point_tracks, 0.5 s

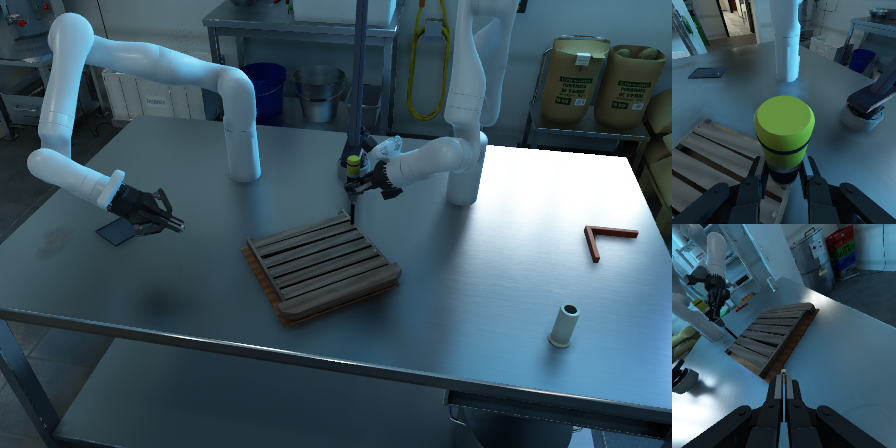R -381 0 1280, 90 43 12, -37 87 -33, 2. L 52 -99 1344, -61 13 78, 66 -46 59, 31. Camera 914, 0 -79 -61
0: (125.5, 200.9, 1.266)
1: (175.6, 219.0, 1.284)
2: (171.3, 226.9, 1.276)
10: (389.1, 173.1, 1.250)
11: (362.5, 178.8, 1.359)
12: (349.2, 187.4, 1.329)

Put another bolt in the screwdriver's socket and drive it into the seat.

0: (137.2, 214.1, 1.259)
1: (188.3, 226.5, 1.265)
2: (184.8, 233.1, 1.253)
10: (388.7, 172.1, 1.249)
11: (358.3, 180.7, 1.349)
12: (353.0, 184.1, 1.337)
